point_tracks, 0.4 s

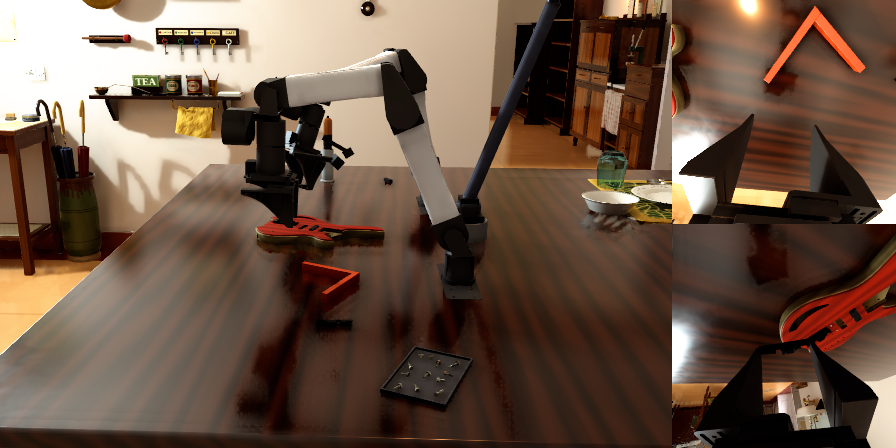R -80 -106 1763, -32 95 2, 52 19 -83, 63. L -89 -14 1358, -3 96 27, -5 26 -96, 75. Camera 1262, 1 -96 -28
0: (318.9, 138.9, 1.760)
1: (296.9, 180.3, 1.797)
2: (312.2, 184.7, 1.728)
10: (292.1, 157.3, 1.326)
11: (288.3, 222.3, 1.313)
12: (293.6, 210.3, 1.404)

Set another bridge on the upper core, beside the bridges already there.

0: (302.1, 150.1, 1.701)
1: (278.4, 193.9, 1.713)
2: (303.8, 197.9, 1.669)
10: (292.1, 157.3, 1.327)
11: (288.4, 222.3, 1.313)
12: (293.7, 210.3, 1.404)
